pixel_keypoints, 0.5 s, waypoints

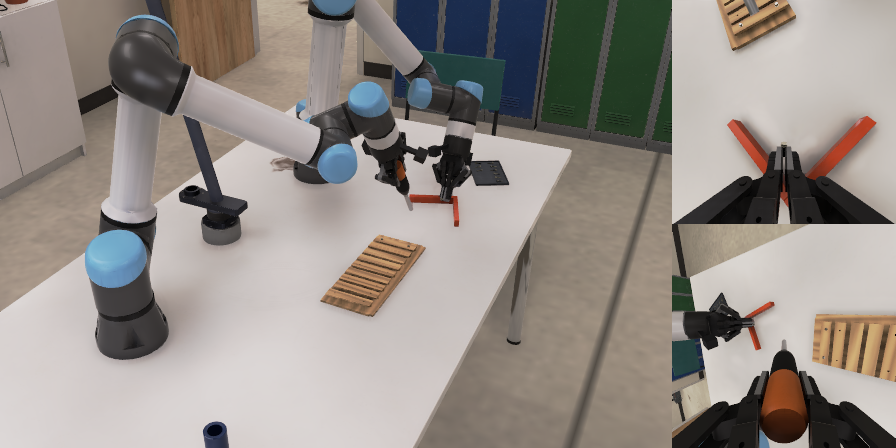R 143 -121 1721, 29 47 83, -38 85 -35, 33. L 299 -87 1988, -21 97 8, -62 -19 76, 2. Camera 1013, -2 -85 -52

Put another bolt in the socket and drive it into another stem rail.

R548378499563412498557431502 L597411481582473462586474467
